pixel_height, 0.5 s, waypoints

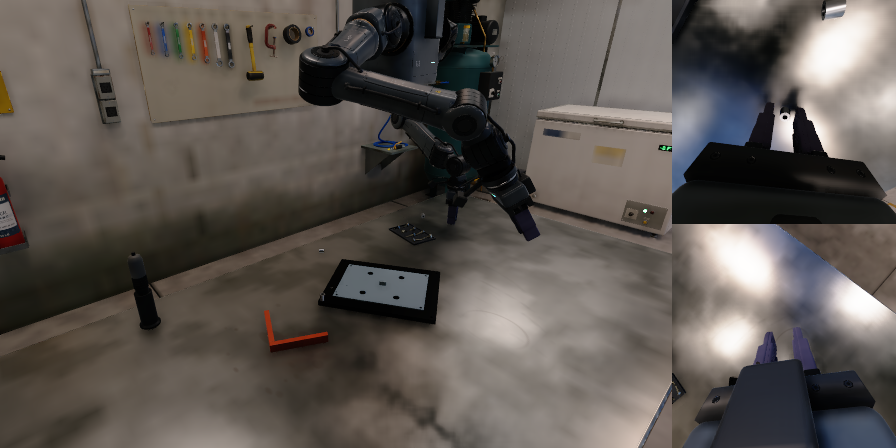R 397 346 748, 55 84 0, -1 0 -100, 26. L 433 586 1369, -1 100 0, 41 0 91, 29. Base. Camera 608, 0 40 92, 100 1 0

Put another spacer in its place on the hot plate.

R526229262 L451219018500501500471 B500500500
